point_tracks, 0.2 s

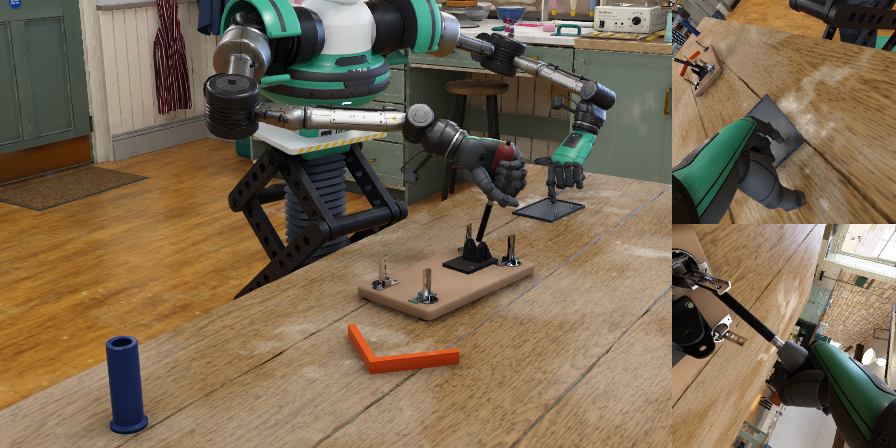R 312 -41 1554, 45 67 -60, 83 -5 56, 0, tips 35 63 103, 20 36 70, 6 35 70, -9 30 67, -21 29 65. L 522 -75 2057, 16 90 41, 78 -37 51, 51, tips 15 -2 125, 15 -92 125, 6 -43 74, -10 -41 66, -21 -39 60. Base. Camera 594, -1 -95 -31
0: (479.4, 155.3, 1.626)
1: (513.2, 199.2, 1.549)
2: (521.5, 198.8, 1.560)
3: (0.035, 0.063, 0.103)
4: (0.020, 0.036, 0.070)
5: (0.006, 0.035, 0.070)
6: (-0.009, 0.030, 0.067)
7: (-0.021, 0.029, 0.065)
10: (562.7, 140.0, 2.008)
11: (575.7, 184.3, 2.076)
12: (555.4, 195.2, 2.039)
13: (0.015, -0.002, 0.125)
14: (0.015, -0.092, 0.125)
15: (0.006, -0.043, 0.074)
16: (-0.010, -0.041, 0.066)
17: (-0.021, -0.039, 0.060)
base: (0.000, 0.000, 0.000)

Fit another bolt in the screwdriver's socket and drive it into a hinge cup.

0: (479.4, 154.3, 1.625)
1: (513.2, 198.5, 1.548)
2: (521.5, 198.0, 1.560)
3: (0.035, 0.065, 0.102)
4: (0.020, 0.044, 0.056)
5: (0.006, 0.042, 0.056)
6: (-0.010, 0.040, 0.050)
7: (-0.022, 0.039, 0.048)
10: (559.9, 139.7, 2.011)
11: (572.9, 183.9, 2.078)
12: (552.5, 194.9, 2.041)
14: (0.015, -0.092, 0.126)
15: (0.006, -0.043, 0.073)
16: (-0.010, -0.041, 0.065)
base: (0.000, 0.000, -0.001)
